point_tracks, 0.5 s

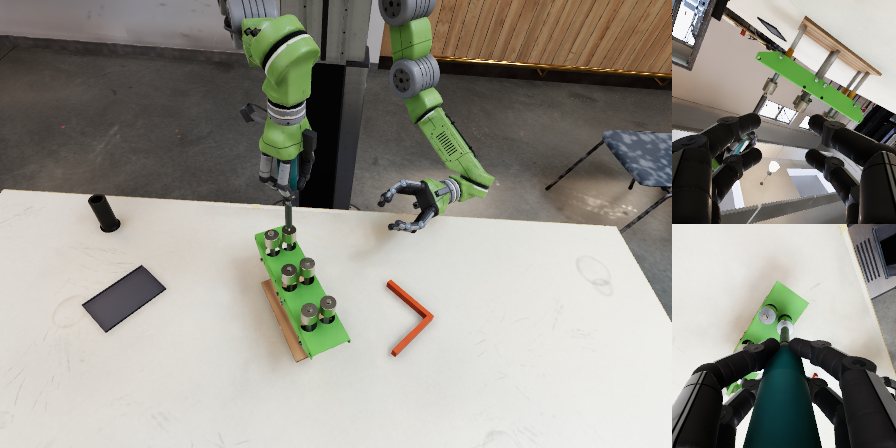R -90 -73 756, -8 66 74, 47 -63 61, 6, tips 19 -11 145, 18 12 145, -18 12 145, -18 -11 145. L 128 -26 936, -88 32 -36, 38 92 -10, 42, tips 18 29 147, 18 -29 147, -18 -29 146, -18 29 147. Base. Camera 1591, 7 -66 -75
0: (285.9, 129.7, 0.667)
1: (282.7, 187.7, 0.748)
2: (290.4, 179.6, 0.764)
3: (0.019, -0.011, 0.145)
4: (0.018, 0.012, 0.145)
5: (-0.018, 0.012, 0.145)
6: (-0.018, -0.011, 0.145)
10: (432.1, 196.0, 0.979)
11: (396.1, 224.0, 0.933)
12: (385.4, 199.2, 0.939)
13: (0.018, 0.029, 0.147)
14: (0.018, -0.029, 0.147)
15: (-0.018, -0.029, 0.146)
16: (-0.018, 0.029, 0.147)
base: (0.000, 0.000, 0.000)

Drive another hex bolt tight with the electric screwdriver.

0: (284.0, 129.6, 0.669)
1: (281.9, 186.5, 0.752)
2: (287.8, 180.4, 0.764)
3: (0.016, 0.009, 0.135)
4: (0.025, -0.015, 0.129)
5: (-0.011, -0.014, 0.131)
6: (-0.011, 0.015, 0.130)
10: (432.1, 196.0, 0.979)
11: (396.0, 224.0, 0.933)
12: (385.4, 199.3, 0.939)
13: (0.018, 0.028, 0.147)
16: (-0.018, 0.030, 0.147)
